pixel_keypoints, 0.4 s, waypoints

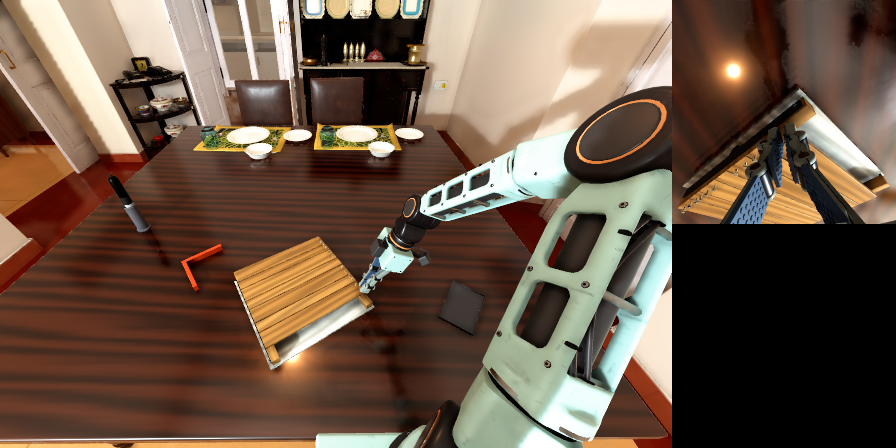R 86 173 746, -38 71 59, 7 66 -75, 6. Base. Camera 688, 0 -75 -66

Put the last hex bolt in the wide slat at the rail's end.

R549549503529585498530593507 B500500500
